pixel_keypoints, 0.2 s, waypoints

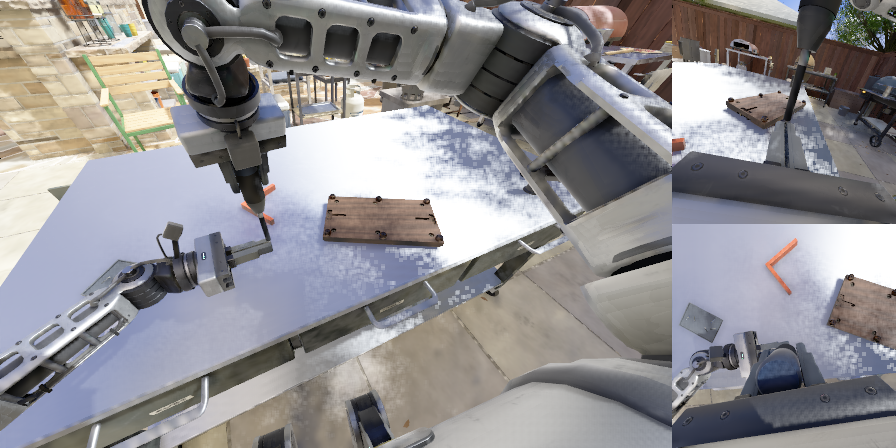R -136 -69 351, -16 45 88, 88 -34 34, 34. L -144 45 457, 88 -28 37, 46 63 -63, 2. Base. Head -18 45. Camera 461, 0 -71 -71

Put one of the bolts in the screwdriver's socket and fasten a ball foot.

R396340511400443513428432503 L364561498432538493428524501 B500500500
